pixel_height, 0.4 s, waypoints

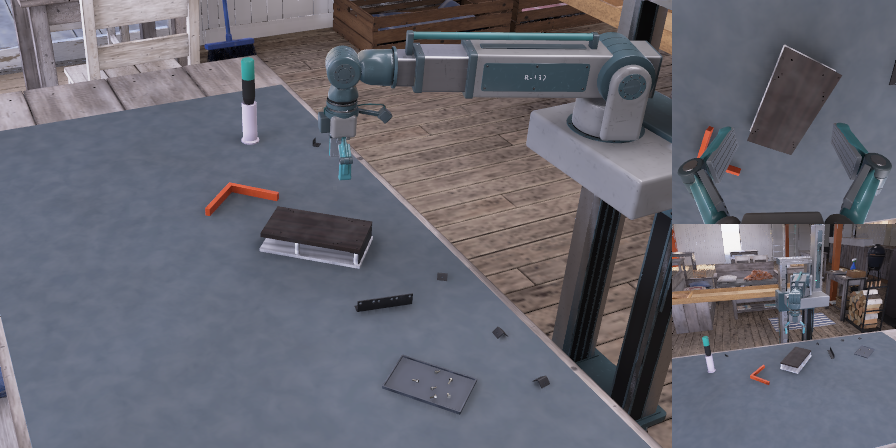R 27 909 1660, -1 100 -1, 19 -1 -98, 96. Base. Camera 1097, 1 54 84, 100 -2 0

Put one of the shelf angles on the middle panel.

R381202163501480500495
